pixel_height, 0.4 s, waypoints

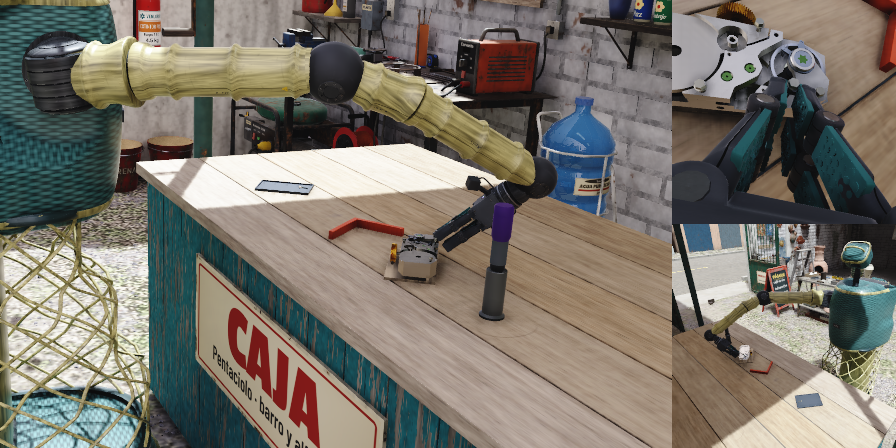R 275 585 1802, -69 68 25, 32 -3 95, 8. Base. Camera 643, 2 30 95, 100 -6 0

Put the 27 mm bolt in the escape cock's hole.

R447237057500500500492 B500500500
